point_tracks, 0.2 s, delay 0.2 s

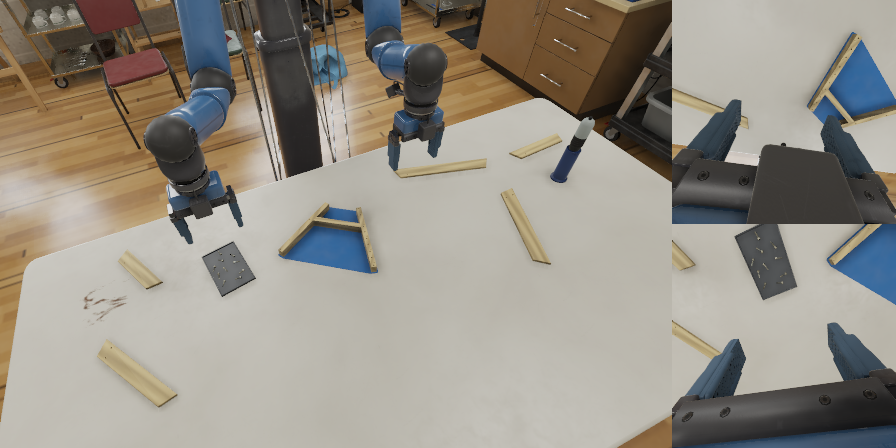R -252 7 773, 6 64 76, 92 -33 21, 94. L 181 -157 879, 5 64 76, -92 33 -21, 94. Base. Camera 832, -6 -64 -76
0: (192.5, 184.3, 0.681)
1: (185.0, 235.6, 0.761)
2: (239.7, 217.2, 0.785)
10: (418.2, 111.3, 0.787)
11: (390.6, 163.0, 0.867)
12: (433.3, 148.9, 0.891)
base: (0.000, 0.000, 0.000)

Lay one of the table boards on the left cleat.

0: (194.3, 188.1, 0.688)
1: (186.6, 238.5, 0.768)
2: (240.8, 220.2, 0.792)
10: (417.8, 115.2, 0.794)
11: (390.4, 166.2, 0.874)
12: (432.8, 152.1, 0.898)
